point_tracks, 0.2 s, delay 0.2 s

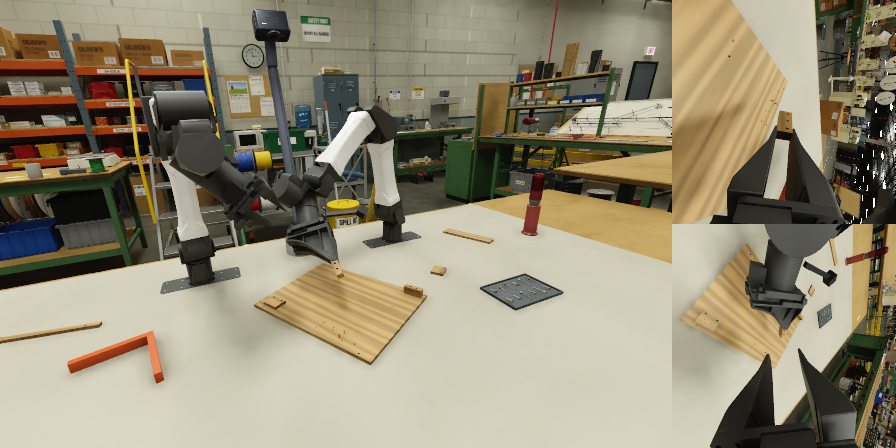R -117 -18 593, 69 56 45, 64 -77 -3, 35. L -3 74 658, 17 78 -61, -25 -56 -79, 18. Camera 1161, -5 -94 -33
0: (221.1, 174.6, 0.539)
1: (265.4, 224.9, 0.594)
2: (283.6, 202.9, 0.592)
10: (325.1, 214.9, 0.731)
11: (331.1, 253.2, 0.643)
12: (335.7, 261.5, 0.673)

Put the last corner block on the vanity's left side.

0: (247.9, 197.1, 0.554)
1: (279.4, 242.3, 0.631)
2: (300.6, 227.0, 0.621)
10: (308.3, 210.3, 0.769)
11: (305.2, 244.5, 0.679)
12: (311.1, 251.2, 0.697)
